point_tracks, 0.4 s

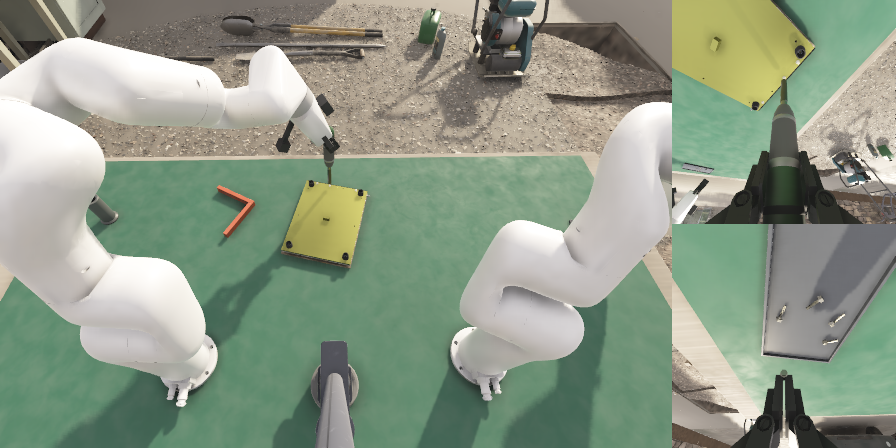R 743 -23 880, 3 19 98, -100 -6 4, 2. L -21 -217 844, 41 32 85, -43 -76 49, 29. Camera 795, 0 -55 -84
0: (651.7, 203.0, 0.763)
1: (614.7, 214.6, 0.880)
2: (606.3, 214.1, 0.881)
10: (304.1, 110.7, 0.741)
11: (323.1, 133.3, 0.856)
12: (331.1, 145.3, 0.832)

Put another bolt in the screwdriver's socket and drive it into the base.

0: (651.7, 203.0, 0.763)
1: (614.3, 214.5, 0.880)
2: (606.7, 214.1, 0.881)
10: (303.8, 106.2, 0.732)
11: (325.3, 133.1, 0.839)
12: (328.7, 138.1, 0.829)
